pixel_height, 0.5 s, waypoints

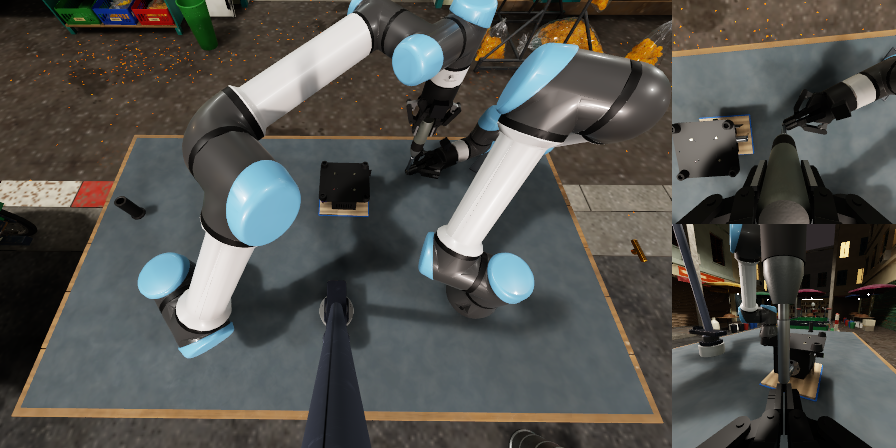R 262 734 553, -93 9 -36, -37 0 93, 2. L 241 536 543, 0 100 1, 100 0 -10, 36. Camera 842, 0 90 43, 100 0 0

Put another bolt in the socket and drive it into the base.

R412168108500500500498 L423126307499605499491
